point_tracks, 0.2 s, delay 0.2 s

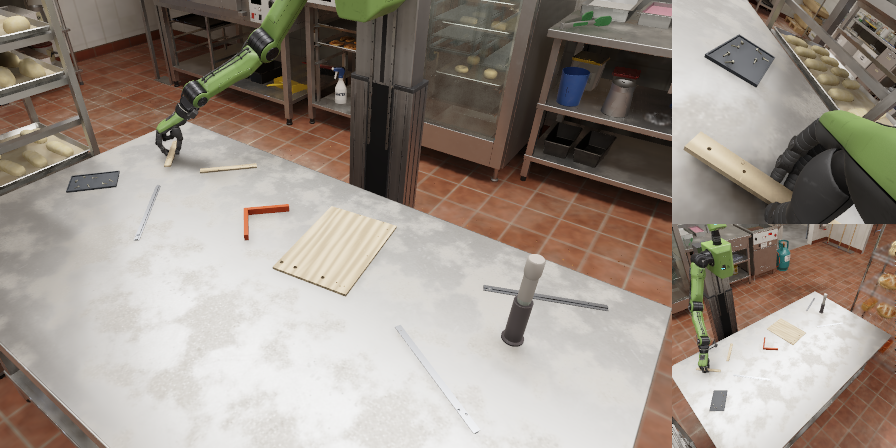R -569 -253 1738, -3 83 56, -99 4 -11, 18, tips 16 30 125, 24 63 125, 7 63 126, -10 41 61. Base. Camera 845, 0 -81 -59
0: (165.2, 117.0, 1.671)
1: (176.3, 149.7, 1.740)
2: (165.0, 149.9, 1.736)
3: (0.016, 0.030, 0.125)
4: (0.024, 0.063, 0.125)
5: (0.007, 0.063, 0.126)
6: (-0.010, 0.041, 0.061)
base: (0.000, 0.000, 0.000)

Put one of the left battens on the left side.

0: (163.1, 104.8, 1.643)
1: (171.4, 138.3, 1.713)
2: (164.5, 138.3, 1.711)
3: (0.016, 0.036, 0.123)
4: (0.024, 0.060, 0.125)
5: (0.006, 0.059, 0.125)
